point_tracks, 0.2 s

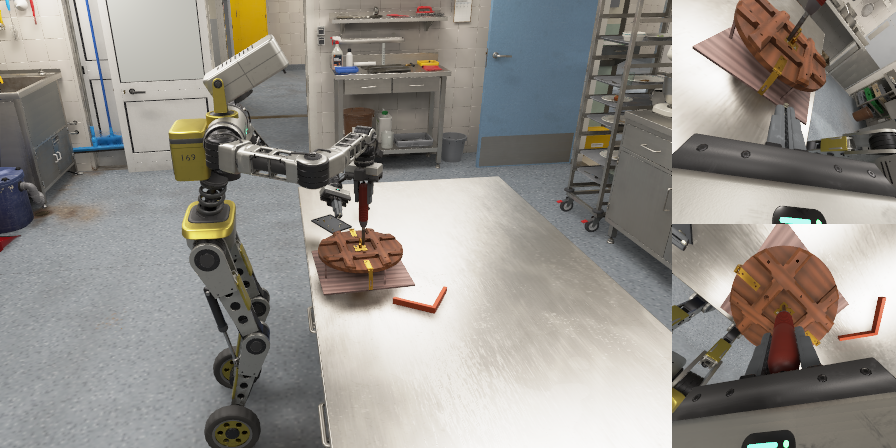R 89 -81 1780, 1 91 42, 92 16 -37, 31. L 9 -36 2047, 13 75 -65, -87 -23 -44, 2. Base. Camera 926, -1 -91 -42
0: (362.8, 162.7, 1.730)
1: (355.3, 196.9, 1.790)
2: (370.0, 199.0, 1.771)
10: (333.4, 190.4, 2.125)
11: (334.9, 212.6, 2.042)
12: (340.0, 214.0, 2.052)
base: (0.000, 0.000, 0.000)

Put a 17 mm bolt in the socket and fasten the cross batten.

0: (362.8, 164.0, 1.731)
1: (359.7, 198.8, 1.786)
2: (365.5, 199.6, 1.778)
10: (335.8, 195.0, 2.122)
11: (337.6, 212.7, 2.025)
12: (342.9, 213.2, 2.030)
